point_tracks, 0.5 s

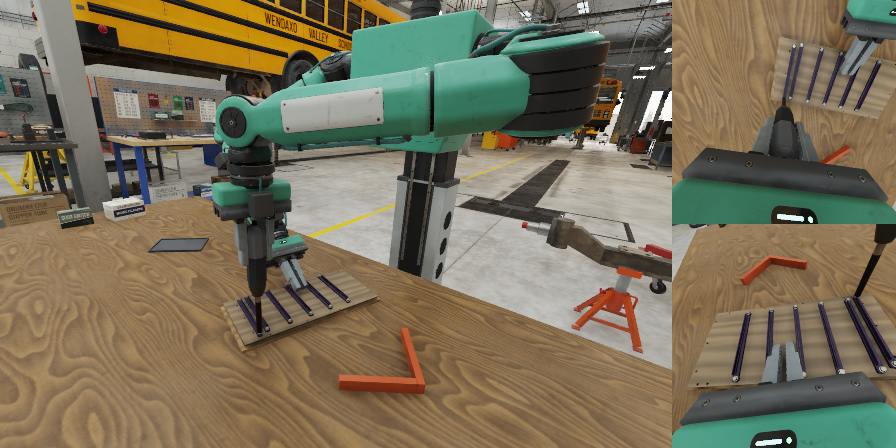R -85 140 698, 49 77 -42, -79 17 -59, 7. L -134 51 500, -4 95 32, 83 -15 54, 30. Base. Camera 1155, 4 -94 -33
0: (277.4, 242.5, 0.748)
1: (303.3, 281.7, 0.706)
2: (293.2, 285.1, 0.690)
10: (251.3, 182.3, 0.461)
11: (268.9, 250.6, 0.513)
12: (239.7, 256.7, 0.486)
base: (0.000, 0.000, 0.000)

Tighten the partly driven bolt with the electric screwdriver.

0: (277.3, 243.7, 0.749)
1: (303.3, 283.1, 0.708)
2: (292.8, 286.7, 0.691)
10: (251.9, 186.3, 0.463)
11: (266.7, 254.5, 0.513)
12: (243.6, 259.5, 0.491)
